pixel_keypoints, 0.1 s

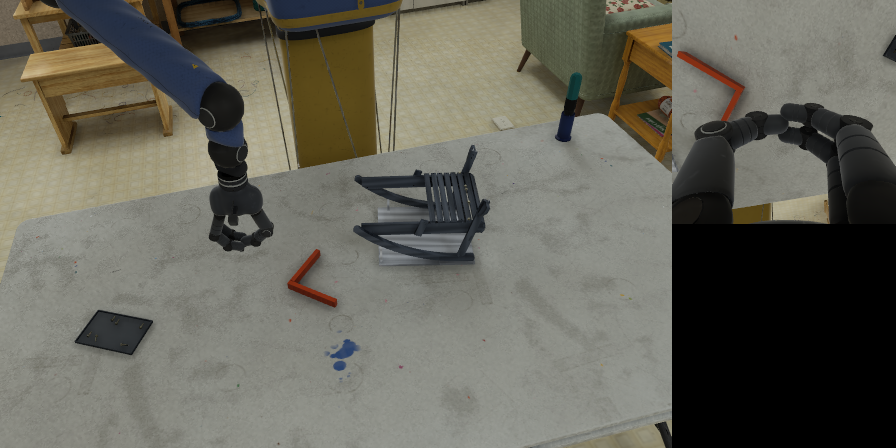R -209 47 1316, 1 74 67, -100 0 1, 0, tips 0 -6 157, 15 5 159, -15 4 158. Base. Camera 1038, -7 -75 -66

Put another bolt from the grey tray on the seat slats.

R425462505436521506424522505t500503498i500498499m500499499 B500500500
